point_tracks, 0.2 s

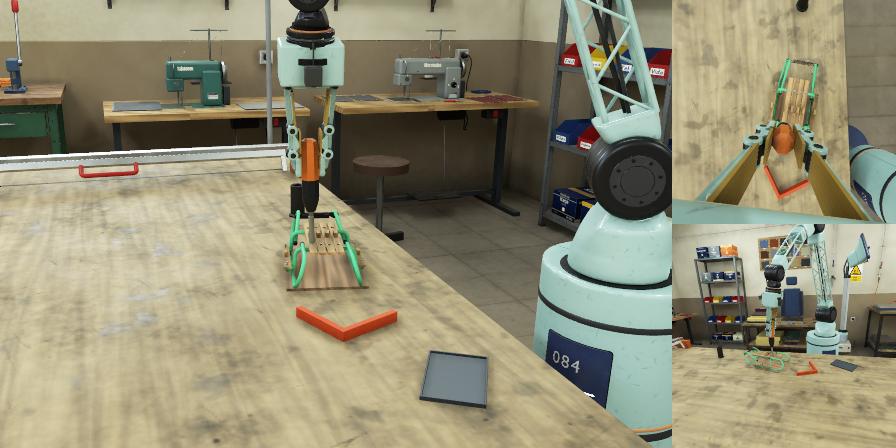R -52 -123 1385, -2 90 43, 99 -4 14, 33. Base. Camera 547, 1 -95 -30
0: (309.1, 103.1, 1.334)
1: (295.7, 162.1, 1.382)
2: (321.9, 161.3, 1.389)
base: (0.000, 0.000, 0.000)

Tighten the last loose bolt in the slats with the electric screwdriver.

0: (309.3, 104.9, 1.335)
1: (304.0, 163.4, 1.386)
2: (314.1, 163.1, 1.388)
